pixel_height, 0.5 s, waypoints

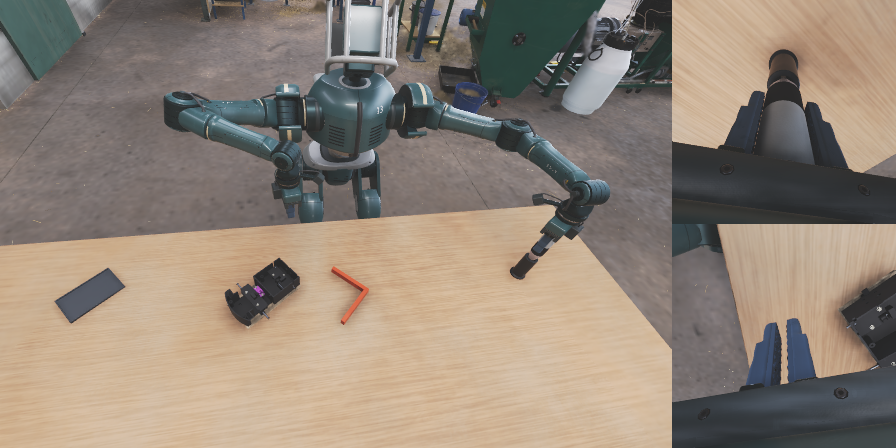R -93 709 656, 0 100 0, 31 0 -95, 8. L 653 708 568, 0 100 0, 78 0 62, 37. Base. Camera 863, 5 75 65, 100 -6 0

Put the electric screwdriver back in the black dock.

R289211154500500500501 L540245147500500500463 B500500500
